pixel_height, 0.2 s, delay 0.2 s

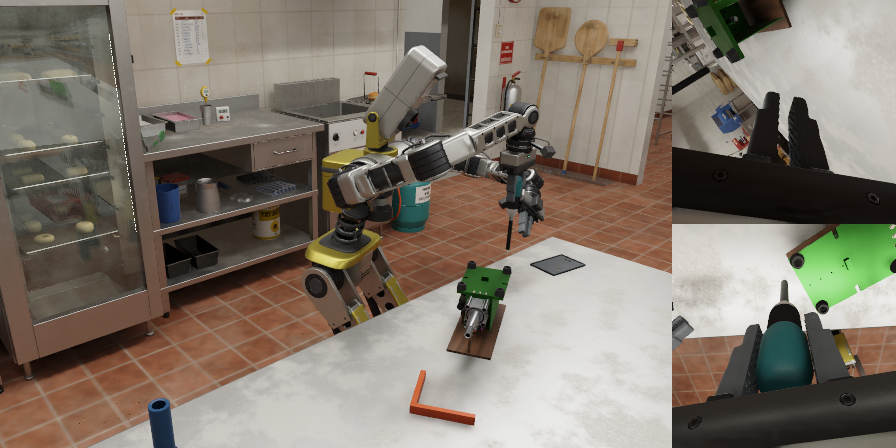R 463 476 1463, 0 100 0, -65 0 -76, 35. L 558 646 1636, -30 51 -81, 72 67 16, 10. Base. Camera 798, 0 35 94, 100 1 0

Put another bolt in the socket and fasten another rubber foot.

R514204305499510500490 L536235131549456538501 B500500500
